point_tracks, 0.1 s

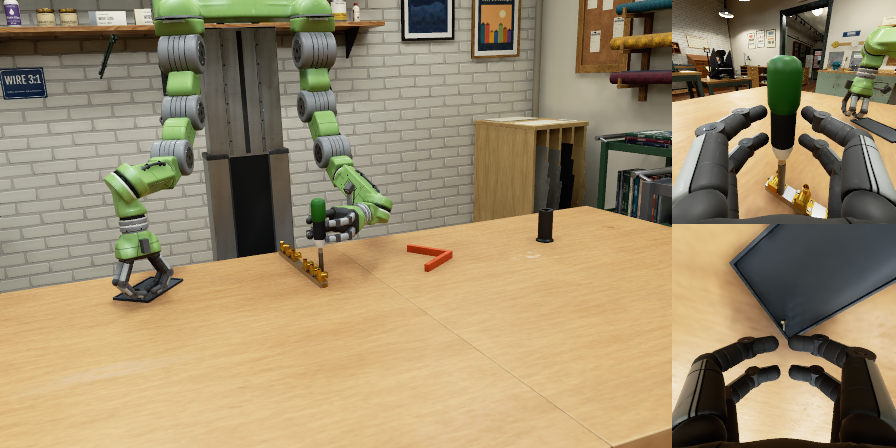R -425 161 1311, 12 98 16, 75 -20 63, 9, tips 18 -12 131, 18 12 131, -18 12 130, -18 -12 131. L -37 13 1370, -58 21 -79, -82 -11 57, 37, tips 19 26 146, 18 -27 146, -18 -26 147, -18 26 147. Base. Camera 1242, -5 -97 -25
0: (136.1, 242.9, 1.291)
1: (139.3, 296.8, 1.302)
2: (151.5, 293.3, 1.320)
3: (0.018, -0.012, 0.131)
4: (0.018, 0.012, 0.131)
5: (-0.018, 0.012, 0.130)
6: (-0.018, -0.012, 0.131)
10: (348.0, 217.9, 1.464)
11: (309.6, 227.1, 1.386)
12: (329.1, 229.9, 1.353)
13: (0.019, 0.026, 0.146)
14: (0.018, -0.027, 0.146)
15: (-0.018, -0.026, 0.147)
16: (-0.018, 0.026, 0.147)
base: (0.000, 0.000, 0.000)

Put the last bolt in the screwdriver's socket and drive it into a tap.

0: (136.1, 242.9, 1.291)
1: (139.3, 296.9, 1.302)
2: (151.6, 293.4, 1.320)
3: (0.018, -0.013, 0.131)
5: (-0.018, 0.013, 0.131)
6: (-0.018, -0.013, 0.131)
10: (348.4, 217.8, 1.464)
11: (310.1, 226.8, 1.386)
12: (329.5, 229.7, 1.354)
